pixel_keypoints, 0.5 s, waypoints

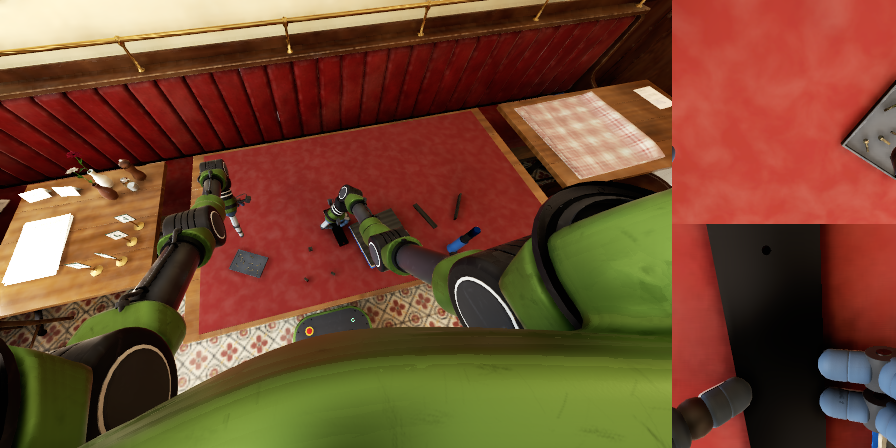R -1 10 1077, 3 43 90, 92 -37 14, 35, tips 0 -26 127, 12 26 130, -12 26 130. L -406 -23 951, 0 45 90, 23 87 -43, 126, tips 0 75 145, 12 -74 147, -12 -74 147. Base. Camera 1737, 0 -44 -90

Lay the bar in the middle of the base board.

R501506394497526405505521405t500519490i500484493m500484493 L392468499 B500500500
